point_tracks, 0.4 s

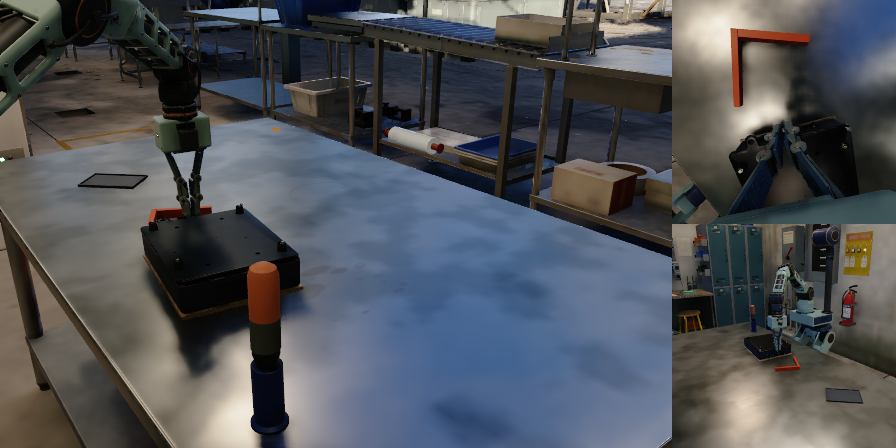R -291 -36 1275, 2 93 38, 88 -19 43, 4. Base. Camera 532, -1 -92 -38
0: (183.2, 146.9, 1.230)
1: (183.6, 206.2, 1.270)
2: (195.5, 204.0, 1.281)
base: (0.000, 0.000, 0.000)

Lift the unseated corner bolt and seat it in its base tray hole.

0: (183.3, 148.1, 1.228)
1: (184.8, 207.2, 1.269)
2: (194.6, 205.4, 1.278)
